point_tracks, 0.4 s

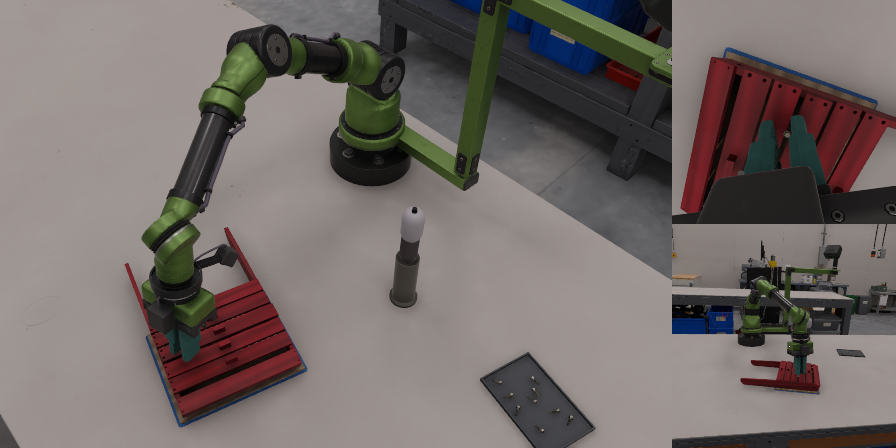R -226 183 982, -7 76 64, -84 -39 38, 14. Camera 910, 0 -68 -73
0: (176.7, 289.2, 0.905)
1: (192.1, 350.9, 0.976)
2: (174.9, 340.3, 0.989)

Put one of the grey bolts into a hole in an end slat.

0: (174.0, 287.8, 0.907)
1: (199.2, 344.9, 0.983)
2: (176.2, 346.5, 0.981)
